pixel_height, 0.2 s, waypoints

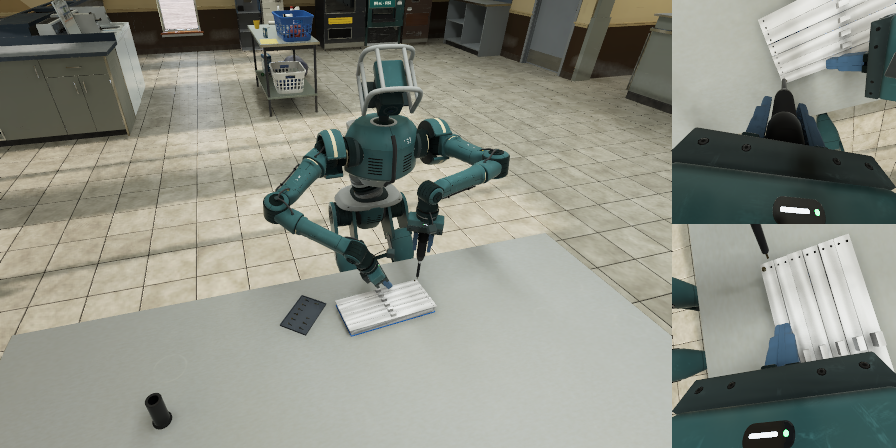R 179 948 1004, 56 81 16, 28 0 -96, 0. L 285 812 1038, 0 100 0, -97 0 24, 35. Base. Camera 999, 0 57 82, 100 0 0

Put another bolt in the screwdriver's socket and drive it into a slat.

R387283051 L421248180500500500465 B500500500
